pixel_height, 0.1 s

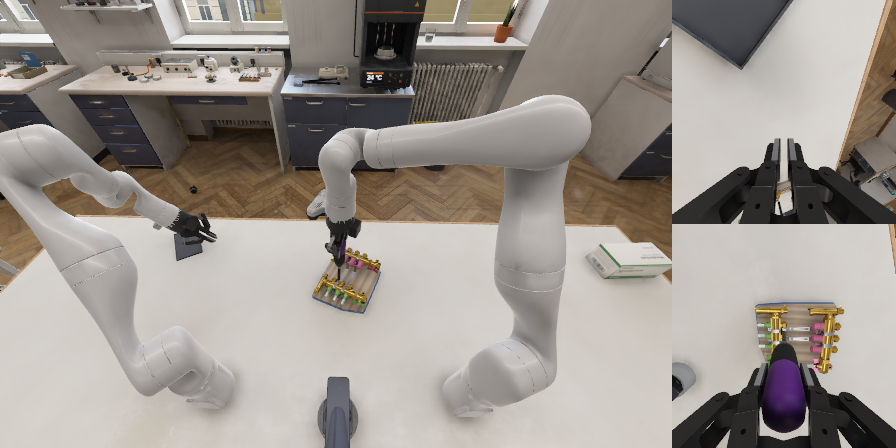R 10 593 459, -1 100 0, 44 0 90, 35. L -469 734 614, 51 85 14, 27 -32 91, 7. Camera 826, 0 73 68, 100 0 0

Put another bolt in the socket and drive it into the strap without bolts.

R338245234500500500465 L203233091489477504501
